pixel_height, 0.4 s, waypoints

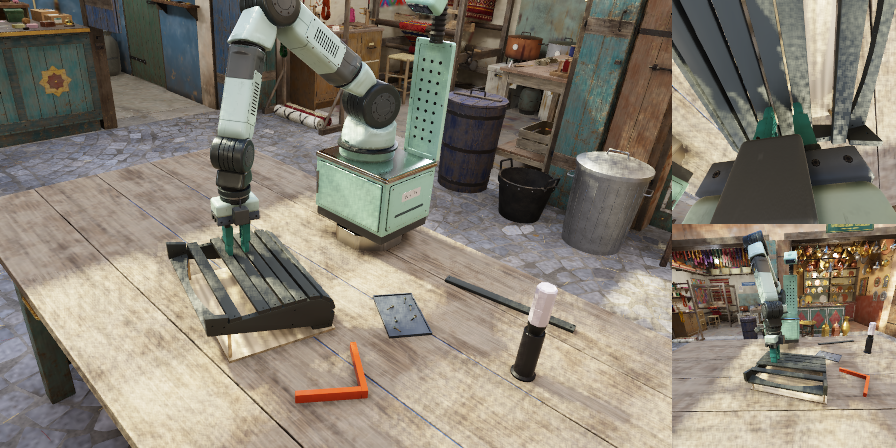R -197 599 1006, 0 100 0, -88 0 -48, 27. Camera 713, 2 47 88, 100 -5 0

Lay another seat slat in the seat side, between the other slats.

R235242121500500500473
